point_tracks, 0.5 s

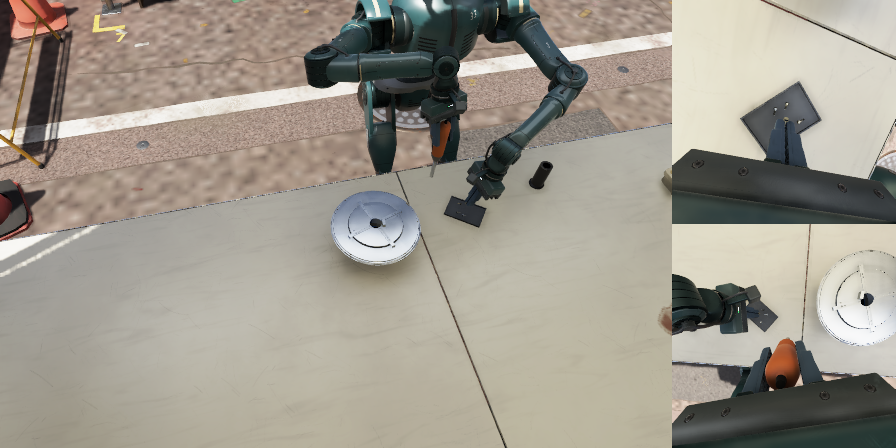R 284 -227 1210, 12 73 67, -88 39 -27, 32. L 408 -70 1379, -24 59 77, -32 -80 51, 2. Base. Camera 1914, 0 -56 -83
0: (443.4, 96.1, 1.129)
1: (449.6, 134.2, 1.217)
2: (433.6, 140.9, 1.203)
10: (489.1, 173.3, 1.287)
11: (467.7, 197.3, 1.385)
12: (471.1, 202.8, 1.374)
base: (0.000, 0.000, 0.000)

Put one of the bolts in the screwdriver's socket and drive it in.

0: (434.7, 105.9, 1.137)
1: (436.9, 144.9, 1.220)
2: (431.1, 147.8, 1.214)
10: (480.5, 170.4, 1.315)
11: (444.8, 190.5, 1.377)
12: (447.3, 195.7, 1.367)
